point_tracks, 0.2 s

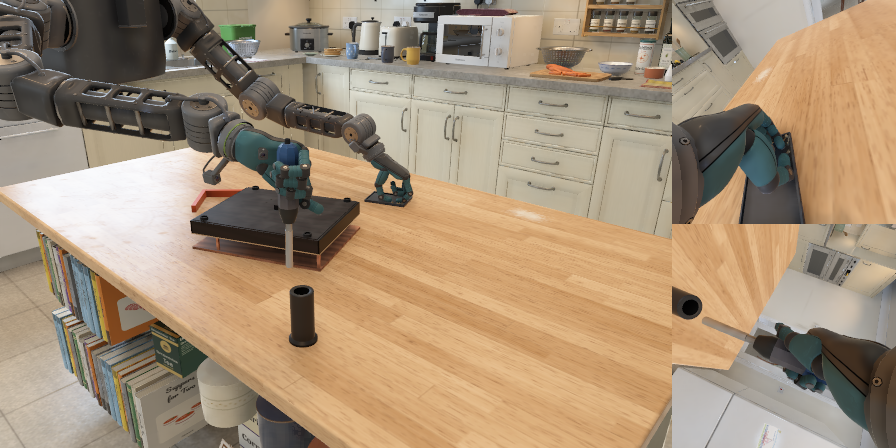R -60 -31 763, 23 64 -73, 97 -6 25, 0, tips 63 97 79, 21 37 81, 5 31 66, -11 34 68. L 157 -54 1497, -2 97 25, -98 -7 19, 2, tips 17 -35 107, 18 -60 108, 6 -44 75, -10 -41 66. Base. Camera 521, -1 -92 -38
0: (278.5, 153.3, 0.851)
1: (284.8, 200.9, 0.761)
2: (299.1, 200.1, 0.766)
3: (0.063, 0.097, 0.079)
4: (0.021, 0.037, 0.081)
5: (0.005, 0.031, 0.066)
6: (-0.011, 0.034, 0.068)
10: (394.7, 159.1, 1.467)
11: (388.5, 202.9, 1.499)
12: (396.6, 203.4, 1.495)
13: (0.017, -0.035, 0.107)
14: (0.018, -0.060, 0.108)
15: (0.006, -0.044, 0.075)
16: (-0.010, -0.041, 0.066)
base: (0.000, 0.000, 0.000)

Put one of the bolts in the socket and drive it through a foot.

0: (278.5, 152.6, 0.851)
1: (284.9, 200.4, 0.760)
2: (299.1, 199.6, 0.765)
3: (0.065, 0.096, 0.080)
4: (0.021, 0.037, 0.077)
5: (0.005, 0.033, 0.061)
6: (-0.012, 0.036, 0.065)
10: (394.9, 159.2, 1.467)
11: (388.6, 202.9, 1.499)
12: (396.8, 203.4, 1.495)
14: (0.018, -0.059, 0.108)
15: (0.007, -0.043, 0.074)
